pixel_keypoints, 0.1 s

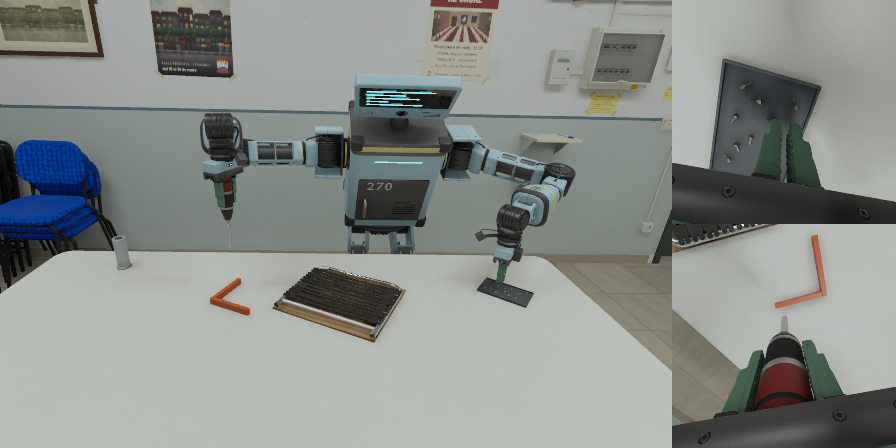R -312 -67 1105, -2 92 39, -44 34 -83, 37. L 527 173 1237, -2 92 38, 58 -30 76, 7. Base. Camera 654, 2 -92 -38

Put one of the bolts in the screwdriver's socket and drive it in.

R387401500393461486389464514 L668531498665578497658584498 B500500500
